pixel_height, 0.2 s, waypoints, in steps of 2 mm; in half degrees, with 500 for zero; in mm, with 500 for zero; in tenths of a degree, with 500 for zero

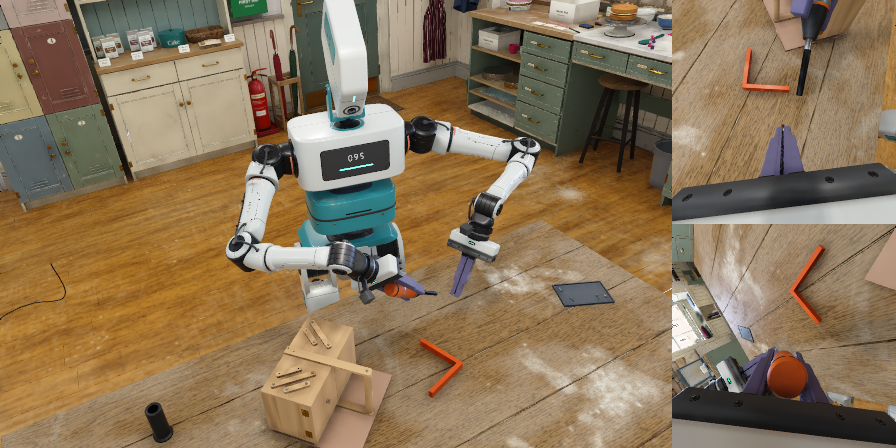R 127 895 1029, 66 70 29, -75 60 26, 37. L 261 981 1120, -33 90 -28, -80 -12 59, 2. Base. Camera 1854, -4 55 84, 100 8 0

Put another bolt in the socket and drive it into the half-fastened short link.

R411291480500500500464 L448291438492518497498 B500500500
